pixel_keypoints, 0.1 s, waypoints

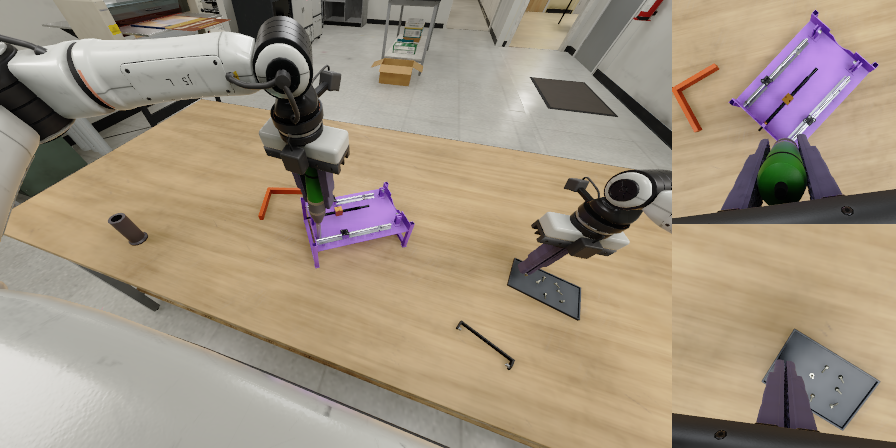R 465 106 567, -5 62 78, 97 21 -10, 2. L -36 -54 481, 8 49 87, 92 30 -26, 37. Base. Head 18 50. Camera 543, 0 -65 -76

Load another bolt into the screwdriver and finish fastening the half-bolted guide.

R731519383665546413670552417 L471398507486463515477459496 B500500500
